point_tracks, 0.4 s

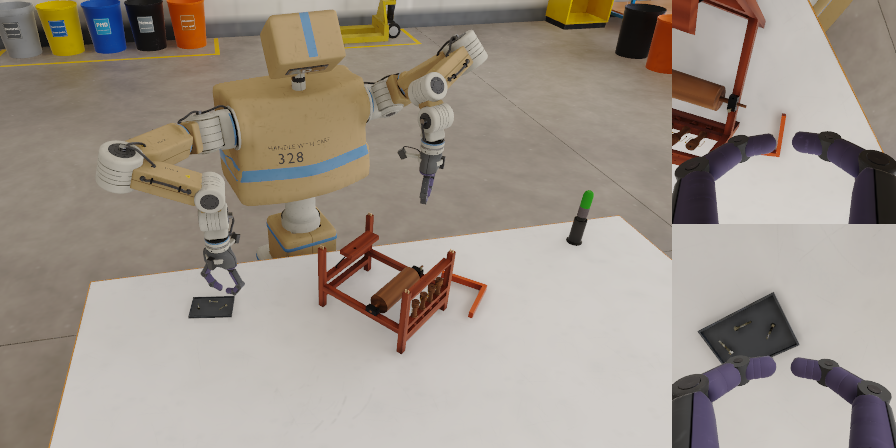R -290 177 1397, -1 83 56, 90 25 -35, 12, tips 0 -15 130, 0 13 130. L 243 -66 1447, -1 83 56, 32 -53 78, 13, tips 0 15 131, 0 -14 130. Base. Camera 1006, 1 -83 -56
0: (218.4, 254.3, 1.329)
1: (218.8, 289.0, 1.402)
2: (228.8, 292.5, 1.391)
3: (0.000, -0.015, 0.130)
4: (0.000, 0.013, 0.130)
10: (429.6, 158.8, 1.379)
11: (426.0, 195.5, 1.459)
12: (423.6, 201.5, 1.434)
13: (0.000, 0.015, 0.131)
14: (0.000, -0.014, 0.130)
base: (0.000, 0.000, 0.000)

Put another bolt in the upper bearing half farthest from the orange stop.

0: (214.2, 259.3, 1.352)
1: (216.1, 292.1, 1.429)
2: (223.4, 297.6, 1.411)
3: (0.000, -0.015, 0.129)
4: (0.000, 0.014, 0.130)
10: (429.5, 158.9, 1.379)
11: (425.9, 195.6, 1.459)
12: (423.6, 201.6, 1.434)
